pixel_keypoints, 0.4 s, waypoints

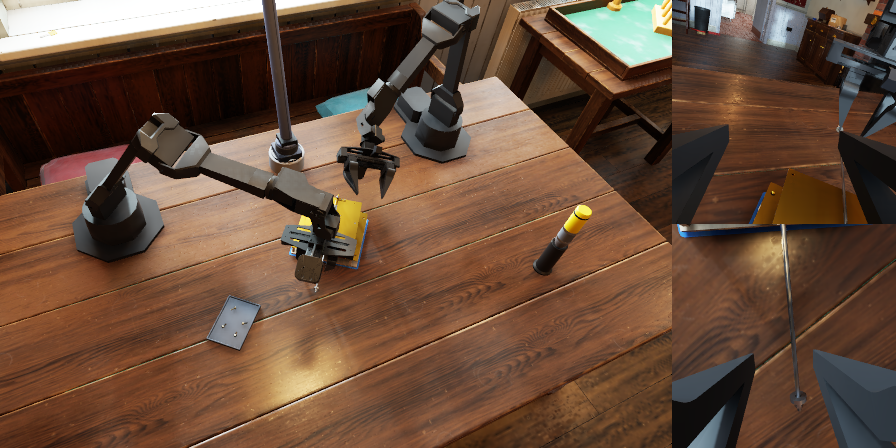R -41 93 1063, -7 62 78, 98 21 -7, 32. L 77 -73 1128, -1 89 -45, -95 -14 -27, 60. Camera 1001, 7 -62 -78

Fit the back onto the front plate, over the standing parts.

R483523520469567518492575518 L531388500516448500548456500
